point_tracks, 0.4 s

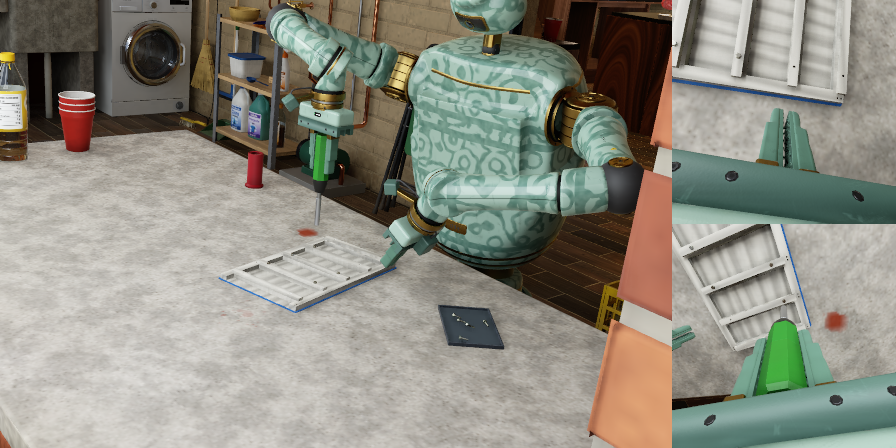R -28 -118 1686, -9 94 34, -71 -30 64, 31. L 103 68 1612, -44 60 67, 69 -25 68, 4. Base. Camera 1415, 9 -94 -34
0: (326.0, 105.6, 1.645)
1: (329.9, 167.5, 1.670)
2: (312.4, 161.1, 1.703)
10: (420.5, 221.0, 1.531)
11: (392.6, 256.6, 1.620)
12: (384.5, 260.0, 1.604)
base: (0.000, 0.000, 0.000)

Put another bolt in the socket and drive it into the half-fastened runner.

0: (326.1, 105.3, 1.645)
1: (328.3, 166.5, 1.673)
2: (314.2, 161.4, 1.699)
10: (447.3, 224.7, 1.483)
11: (426.7, 272.1, 1.560)
12: (418.9, 277.4, 1.539)
